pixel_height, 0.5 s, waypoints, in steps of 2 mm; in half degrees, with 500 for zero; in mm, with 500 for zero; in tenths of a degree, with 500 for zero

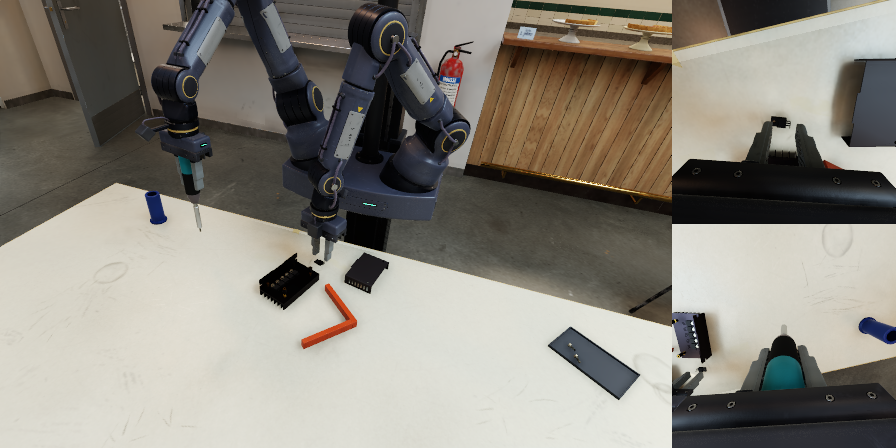R -315 439 771, -1 100 -2, -87 1 49, 33. L 0 622 752, 0 100 0, 81 0 -58, 28. Base. Camera 1420, 3 57 82, 100 -6 0

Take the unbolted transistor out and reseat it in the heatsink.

R191181491500500500467 L321258388500502500500 B500500500
